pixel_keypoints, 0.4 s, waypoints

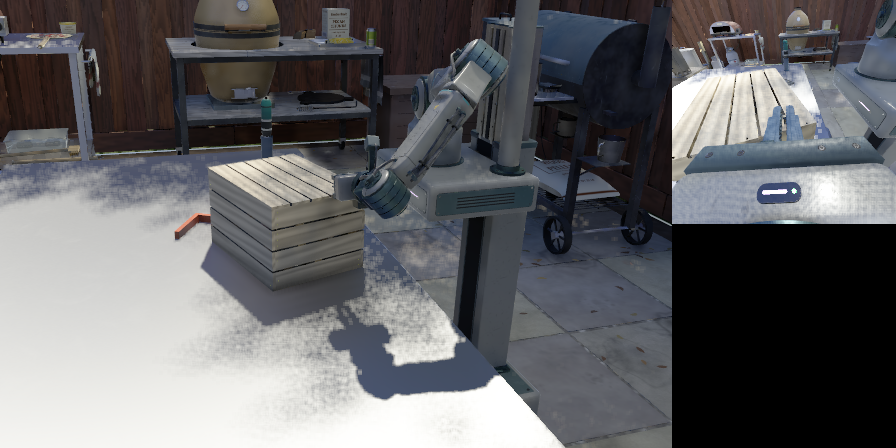R 21 -96 1419, -31 -19 93, 95 -12 29, 6. Base. Camera 662, 2 -93 -37

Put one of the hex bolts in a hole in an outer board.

R539439510514429510523427508 B500500500
